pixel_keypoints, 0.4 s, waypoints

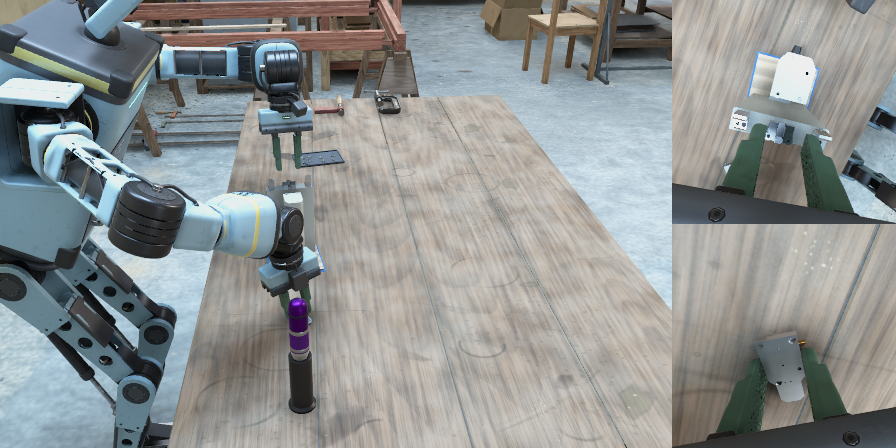R -78 175 1354, 14 85 51, 83 -38 40, 31. L -105 -133 1458, 4 94 33, -97 11 -20, 31. Base. Camera 831, -1 -87 -49

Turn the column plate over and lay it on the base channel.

R451540495457616499465610490 L453317530446397501465397514 B500499500
